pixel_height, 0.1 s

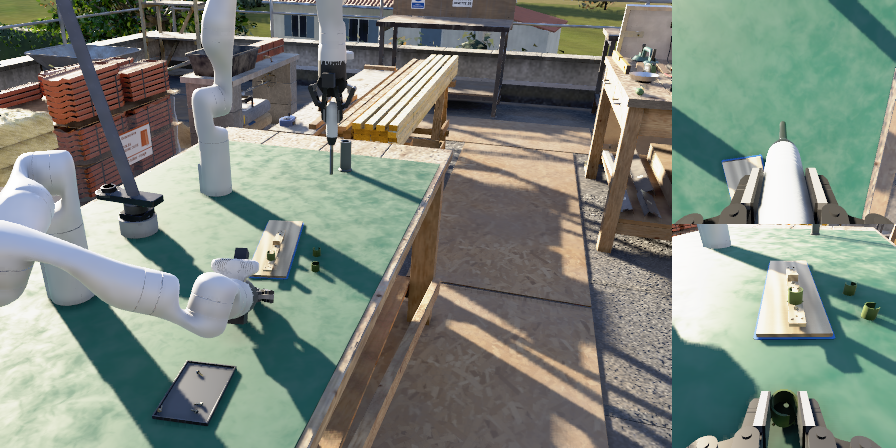R -180 674 1096, 7 47 88, 100 0 -8, 19. L -6 411 1616, 1 100 0, 97 0 -22, 32. Camera 702, 0 42 91, 100 -1 0

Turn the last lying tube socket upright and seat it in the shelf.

R249293026500500500481 L331112292500500500468
